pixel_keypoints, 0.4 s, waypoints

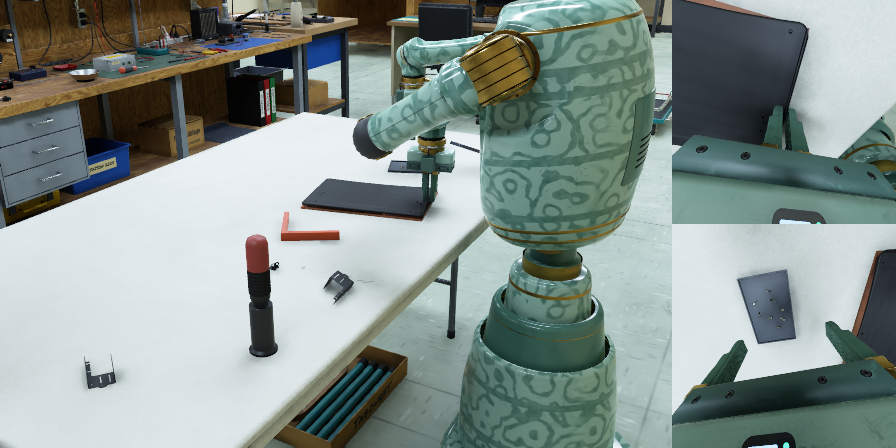R 213 -263 1997, 2 92 38, -11 38 -92, 110. L 232 -69 1773, 1 92 39, 95 11 -29, 6. Base. Camera 648, -2 -92 -38

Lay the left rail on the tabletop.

R575295500 L594388501598459501584456502 B500500500
